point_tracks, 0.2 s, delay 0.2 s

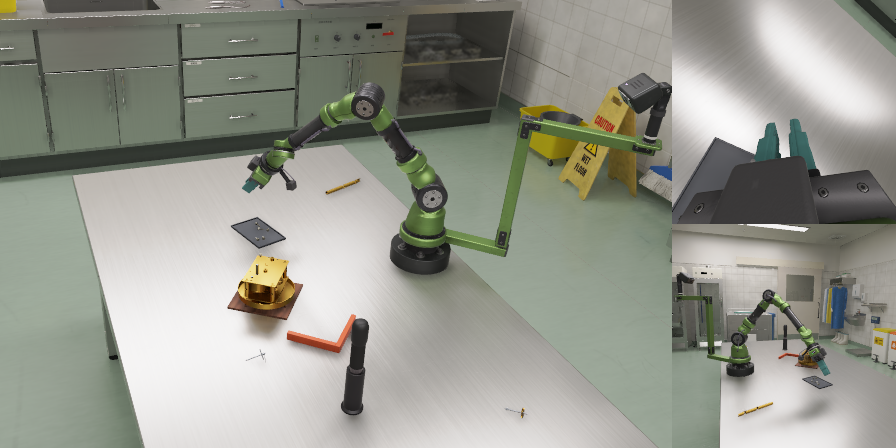R -262 -117 2143, -54 41 74, 30 -72 62, 16. Camera 1079, 7 -87 -50
0: (266.9, 165.5, 2.055)
1: (246.1, 188.4, 2.132)
2: (250.6, 180.1, 2.154)

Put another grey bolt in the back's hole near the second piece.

0: (266.3, 161.9, 2.075)
1: (257.5, 190.5, 2.160)
2: (265.3, 183.0, 2.183)
